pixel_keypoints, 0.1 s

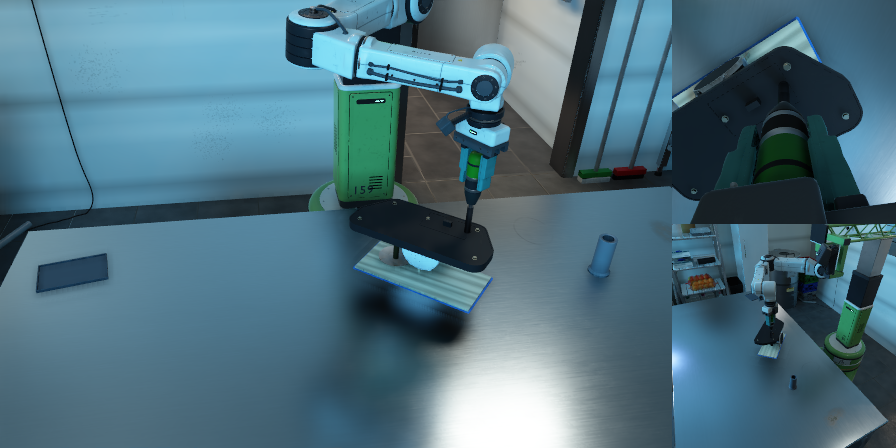R 275 -89 1202, 0 84 55, 60 44 -67, 36. Base. Camera 844, 0 -84 -55

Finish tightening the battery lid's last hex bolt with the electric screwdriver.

R644351502632431492641437512
